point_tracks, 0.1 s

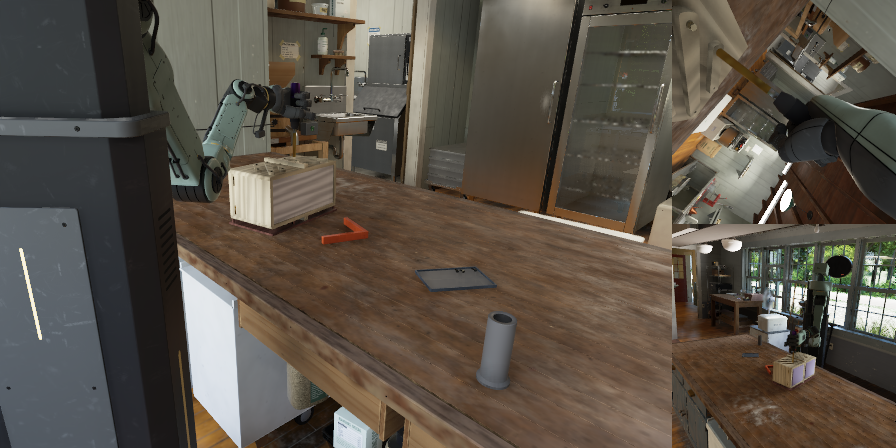R -50 -349 1355, 99 3 14, -12 -27 96, 0, tips 44 76 123, 27 50 77, 7 48 77, -14 45 71. Base. Camera 425, 2 -95 -32
0: (278.7, 105.1, 1.339)
1: (318.9, 107.9, 1.345)
2: (318.3, 107.8, 1.364)
3: (0.044, 0.076, 0.123)
4: (0.027, 0.050, 0.077)
5: (0.007, 0.048, 0.077)
6: (-0.014, 0.045, 0.071)
base: (0.000, 0.000, 0.000)

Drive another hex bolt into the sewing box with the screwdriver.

0: (279.0, 107.5, 1.341)
1: (319.1, 109.6, 1.347)
2: (318.6, 109.4, 1.366)
3: (0.043, 0.078, 0.122)
4: (0.028, 0.057, 0.070)
5: (0.006, 0.051, 0.074)
6: (-0.013, 0.046, 0.069)
